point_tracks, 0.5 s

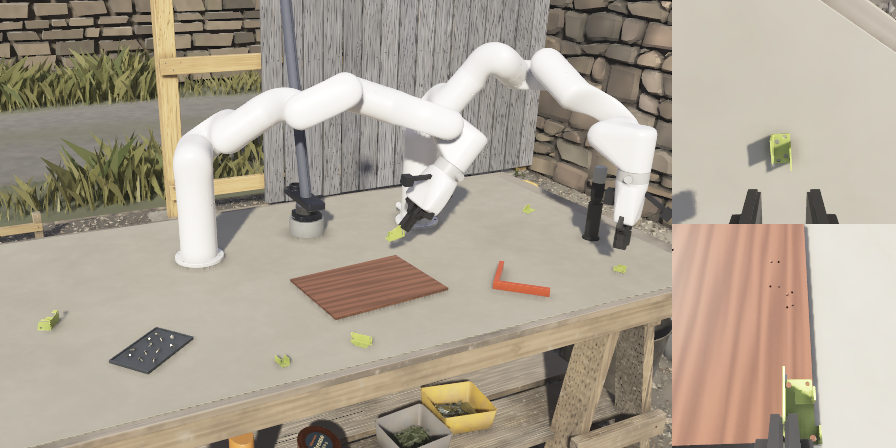R 184 -7 1815, -59 80 13, -48 -48 73, 0. L 717 33 1801, -2 93 36, -56 29 -78, 25. Camera 765, 1 -93 -36
0: (436.9, 182.1, 1.799)
1: (410.1, 222.2, 1.808)
2: (405.6, 218.4, 1.823)
10: (629.3, 190.9, 1.758)
11: (619.2, 239.1, 1.784)
12: (623.6, 233.6, 1.819)

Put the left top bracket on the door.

0: (435.3, 188.6, 1.855)
1: (409.2, 226.4, 1.839)
2: (404.7, 223.9, 1.855)
10: (630.3, 198.3, 1.763)
11: (621.2, 246.4, 1.789)
12: (624.7, 240.6, 1.825)
